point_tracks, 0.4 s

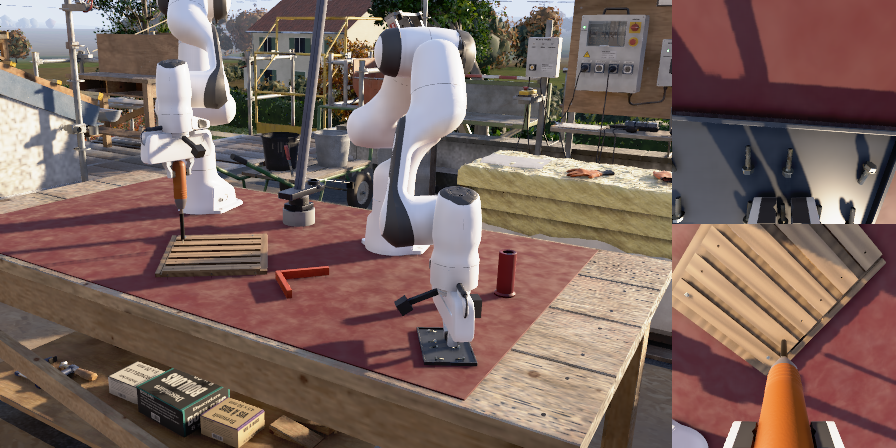R -415 -138 1780, 0 96 27, -68 20 -70, 34. L 219 216 1288, -1 96 28, -5 -28 96, 9. Camera 1341, 1 -96 -28
0: (175.1, 125.5, 1.747)
1: (186.7, 169.5, 1.799)
2: (169.2, 172.5, 1.761)
10: (453.0, 276.9, 1.255)
11: (447.9, 332.5, 1.302)
12: (451.2, 339.2, 1.274)

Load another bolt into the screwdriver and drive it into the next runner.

0: (175.2, 125.5, 1.746)
1: (185.3, 169.8, 1.795)
2: (170.9, 172.3, 1.763)
10: (453.0, 276.9, 1.255)
11: (447.8, 332.5, 1.302)
12: (451.2, 339.2, 1.274)
